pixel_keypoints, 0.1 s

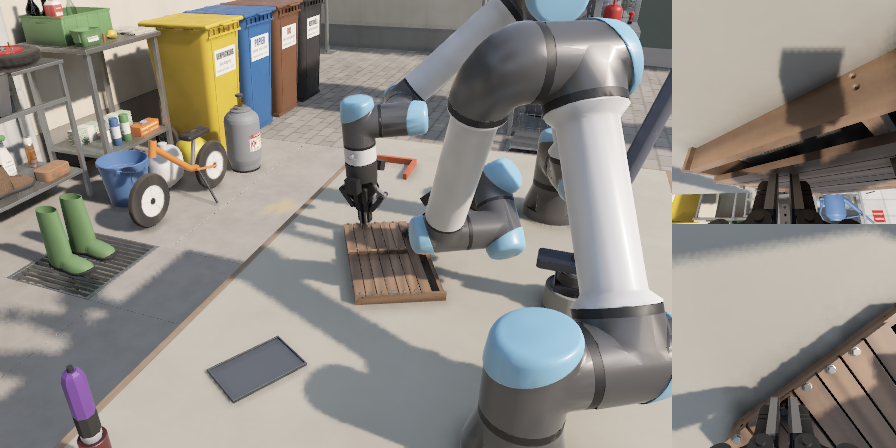R 72 -25 1410, 10 84 53, 84 22 -50, 6. L 180 13 1342, -57 40 72, -61 39 -70, 8. Camera 1454, -2 -88 -47

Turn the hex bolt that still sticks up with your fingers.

R524420501525483501530486502 L609483505570520503578511506
